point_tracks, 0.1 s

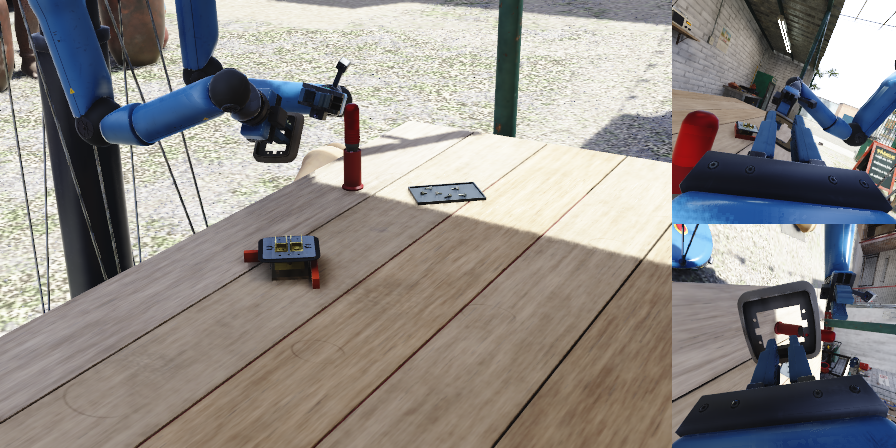R -107 -181 1876, 37 26 89, 18 -96 20, 17. L -54 -270 2003, -25 9 -96, -93 -30 21, 24. Base. Camera 740, -2 -92 -39
0: (254.7, 110.3, 1.769)
1: (279.6, 141.1, 1.873)
2: (283.3, 123.6, 1.880)
10: (324.5, 98.4, 2.119)
11: (300.4, 93.3, 2.008)
12: (319.3, 98.8, 1.999)
base: (0.000, 0.000, 0.000)

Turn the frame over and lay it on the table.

0: (250.8, 114.2, 1.764)
1: (275.2, 145.6, 1.866)
2: (279.6, 136.8, 1.870)
10: (324.6, 98.4, 2.119)
11: (300.4, 93.3, 2.008)
12: (319.4, 98.8, 1.999)
